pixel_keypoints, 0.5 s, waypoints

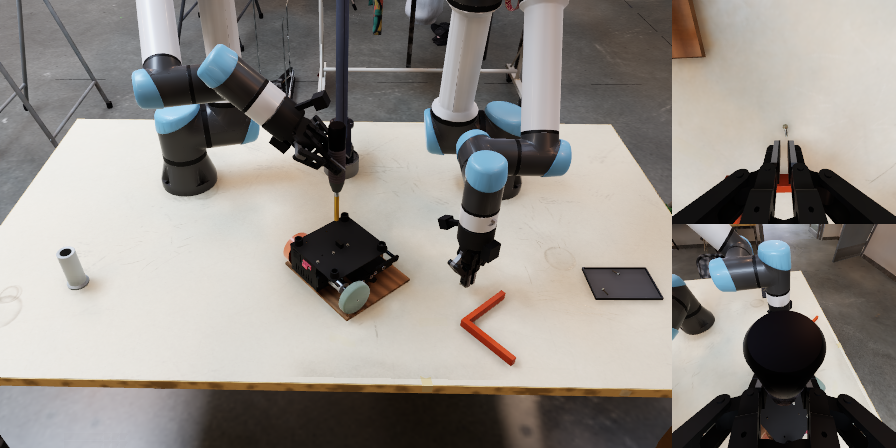R -2 -124 1097, 76 58 29, -19 64 -75, 33. L 290 112 1241, 2 78 62, 80 -39 46, 8. Camera 937, 0 -76 -65

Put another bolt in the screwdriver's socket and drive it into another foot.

R449344499500393496495411503 L637516509634573511625584507
